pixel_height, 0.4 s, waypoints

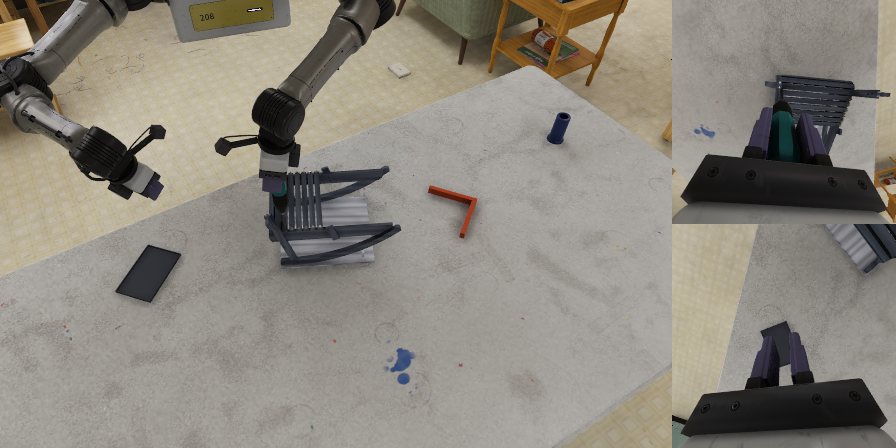R -413 805 772, 20 92 34, 86 0 -51, 16. L -146 768 757, -17 98 2, 1 -2 100, 30. Base. Camera 1064, -2 77 64, 100 2 0

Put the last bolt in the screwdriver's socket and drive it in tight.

R150187259 L272180292499500500470
